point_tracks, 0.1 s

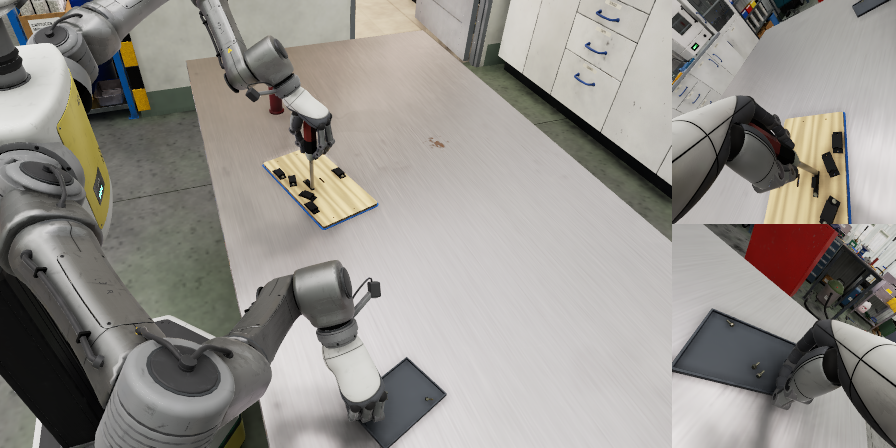R 49 308 833, 3 72 69, 42 62 -67, 0, tips 19 44 122, 20 55 123, 7 48 70, -11 46 62. L -59 -176 1184, -2 71 70, -92 -28 26, 19, tips 15 -30 134, 26 -66 134, 6 -65 135, -11 -47 60. Base. Camera 794, 0 -74 -67
0: (364.6, 368.5, 0.750)
1: (361.4, 400.5, 0.839)
2: (366.8, 410.7, 0.826)
3: (0.019, 0.044, 0.122)
4: (0.020, 0.055, 0.123)
5: (0.007, 0.048, 0.070)
6: (-0.011, 0.046, 0.062)
10: (309.5, 105.6, 1.099)
11: (302.9, 147.5, 1.189)
12: (317.7, 151.5, 1.179)
13: (0.015, -0.030, 0.134)
14: (0.026, -0.066, 0.134)
15: (0.006, -0.065, 0.135)
16: (-0.011, -0.047, 0.060)
base: (0.000, 0.000, 0.000)

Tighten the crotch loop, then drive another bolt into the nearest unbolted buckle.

0: (364.7, 369.1, 0.751)
1: (361.2, 400.9, 0.841)
2: (366.8, 411.4, 0.827)
3: (0.016, 0.048, 0.120)
4: (0.020, 0.052, 0.121)
6: (-0.011, 0.045, 0.063)
10: (309.6, 107.6, 1.103)
11: (305.7, 150.0, 1.190)
12: (314.9, 152.5, 1.184)
13: (0.013, -0.062, 0.122)
14: (0.023, -0.051, 0.129)
15: (0.007, -0.055, 0.130)
